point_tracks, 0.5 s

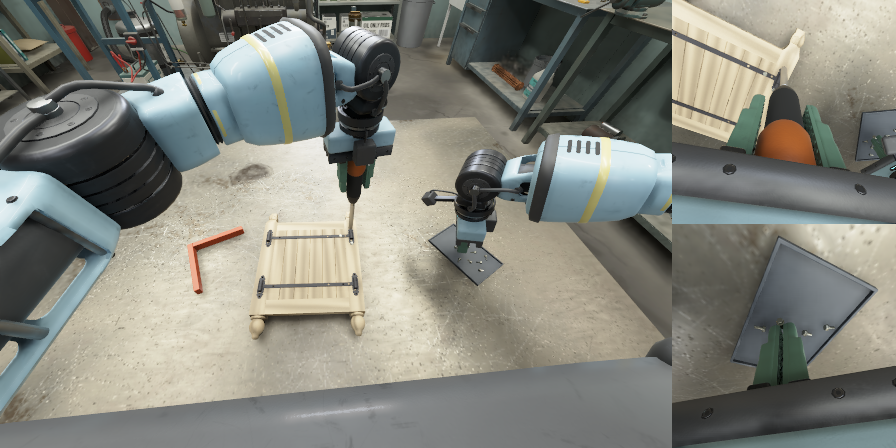R 300 53 570, 22 66 72, 31 -75 59, 2. L 37 -82 481, 0 62 79, 97 -19 15, 37. Base. Head -5 52. Camera 1272, 0 -62 -79
0: (470.8, 210.1, 0.484)
1: (461.6, 249.1, 0.564)
2: (461.6, 241.8, 0.576)
10: (358.0, 126.0, 0.386)
11: (367.0, 179.8, 0.485)
12: (339.5, 184.4, 0.476)
base: (0.000, 0.000, 0.000)
head: (-0.087, 0.906)

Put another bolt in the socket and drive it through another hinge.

0: (468.4, 210.2, 0.449)
1: (433.4, 245.8, 0.539)
2: (433.8, 238.8, 0.551)
10: (357.4, 132.6, 0.396)
11: (357.7, 185.5, 0.492)
12: (348.2, 187.1, 0.489)
